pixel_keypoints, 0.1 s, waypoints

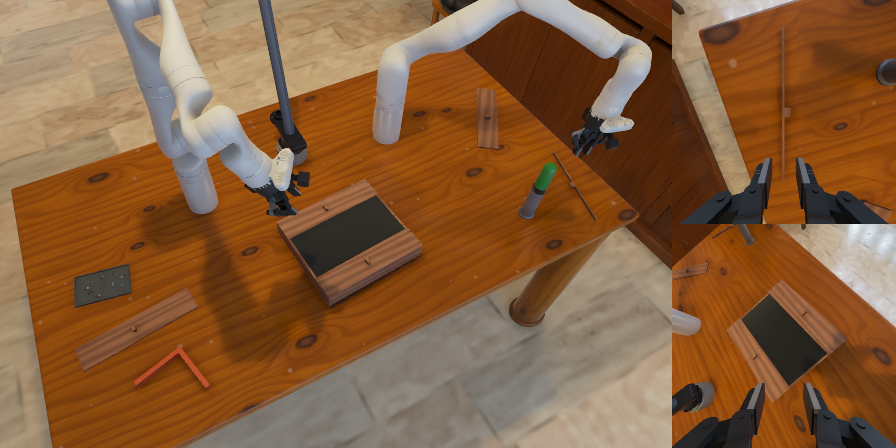R -104 -56 1148, 39 36 85, -12 93 -34, 41. L 755 -232 1489, -1 58 82, -98 16 -12, 26. Camera 1966, 1 -58 -82

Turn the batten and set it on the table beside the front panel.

R429429500 L749371543725413540741409541
